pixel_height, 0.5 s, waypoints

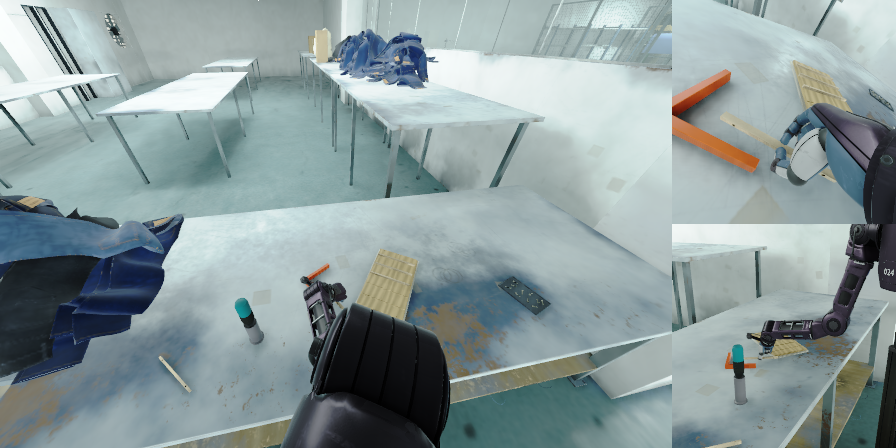R -14 759 497, -15 97 18, 79 1 61, 1, tips 15 29 90, 16 46 92, 5 38 53, -9 36 47, -18 35 43. Base. Head -70 39. Camera 789, 0 63 78, 100 0 0

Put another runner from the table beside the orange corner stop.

R331297024501498501499t501514493i503486490m500500500r500500500l500500500 B500500500 E500500
